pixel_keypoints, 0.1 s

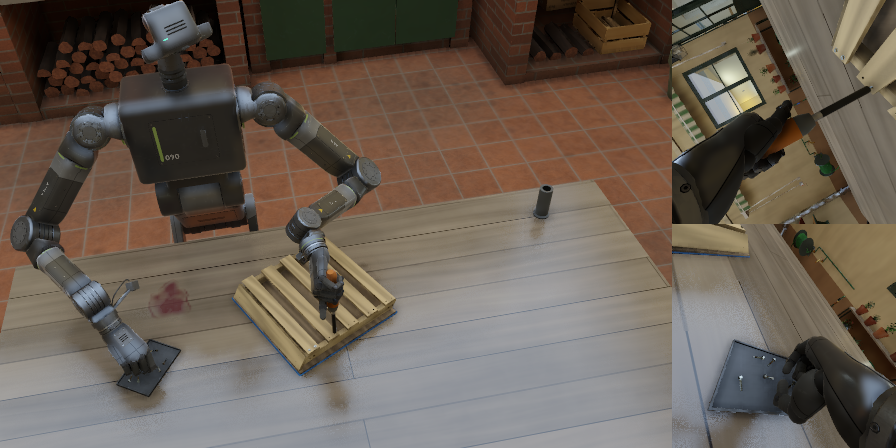R -478 358 1694, 8 75 65, 76 38 -53, 2, tips 17 35 106, 18 60 108, 6 43 74, -10 40 66, -21 39 59. L 36 177 1586, 86 49 -13, 47 -67 58, 0, tips 65 -96 78, 21 -31 74, 6 -28 62, -11 -27 57, -28 -41 70. Base. Camera 1415, -4 -73 -68

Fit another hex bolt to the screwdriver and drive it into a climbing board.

R296666500307710499310714501t500501500i500499500m500500500r500500500l500500500 L472574500517607500514616500t499501502i500500496m500498497r500498497l500499499 B500500500
